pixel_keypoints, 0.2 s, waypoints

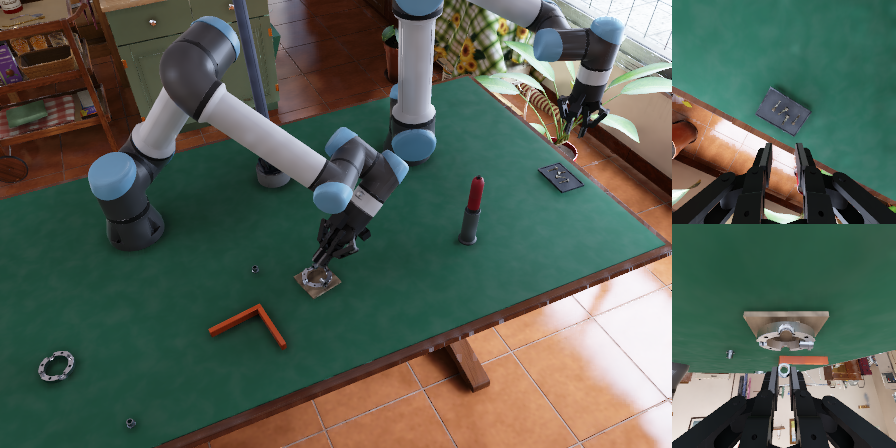R -31 78 1329, -61 78 12, 60 55 -58, 12. L 652 -262 1484, 4 71 71, -80 -40 45, 26. Camera 1825, -4 -71 -71

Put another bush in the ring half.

R516491503483544501490553505 L750297500
